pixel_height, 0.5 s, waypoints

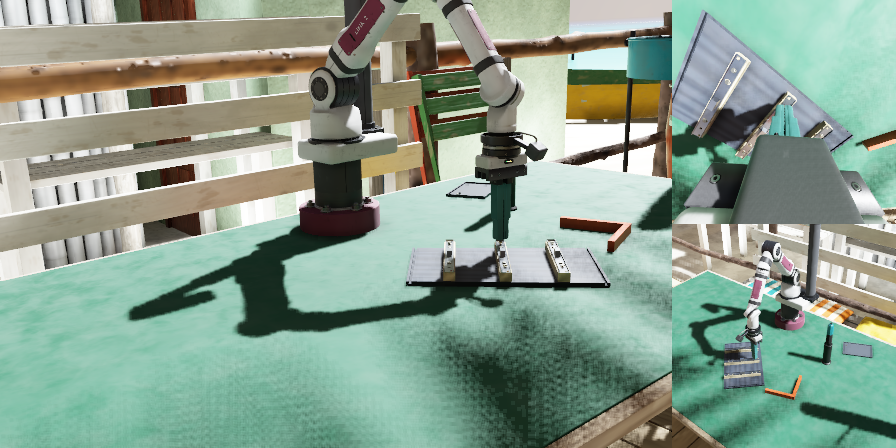R 269 349 1178, 0 100 0, 91 0 42, 0. Camera 396, -1 26 96, 100 5 0

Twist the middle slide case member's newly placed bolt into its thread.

R500233042500500500499
